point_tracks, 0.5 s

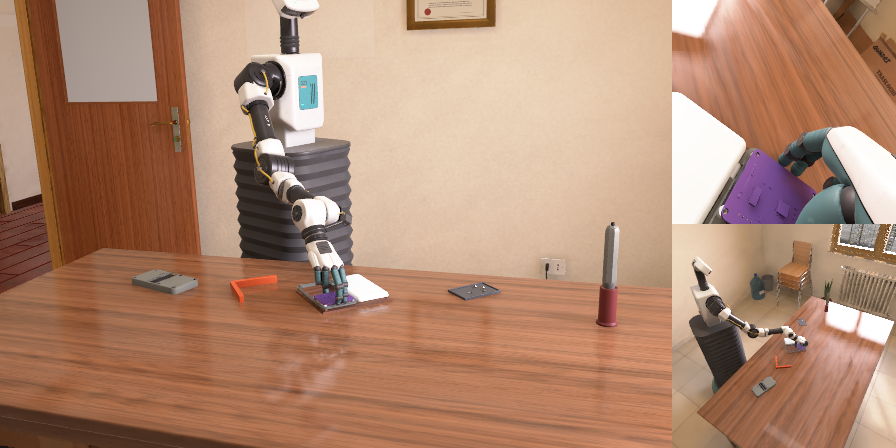R -8 178 1808, 4 98 20, 42 17 -89, 78, tips 15 0 124, 24 93 125, 6 93 125, -10 40 66, -21 39 60. Base. Camera 653, -4 -97 -25
0: (330.0, 247.2, 1.784)
1: (324.2, 288.4, 1.852)
2: (340.1, 298.1, 1.765)
3: (0.015, 0.000, 0.124)
4: (0.024, 0.093, 0.125)
5: (0.006, 0.093, 0.125)
6: (-0.010, 0.040, 0.066)
7: (-0.021, 0.039, 0.060)
base: (0.000, 0.000, 0.000)

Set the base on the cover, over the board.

0: (331.0, 243.7, 1.778)
1: (324.9, 284.8, 1.847)
2: (341.5, 294.9, 1.757)
3: (0.015, -0.002, 0.124)
4: (0.024, 0.095, 0.125)
5: (0.006, 0.095, 0.125)
6: (-0.010, 0.040, 0.065)
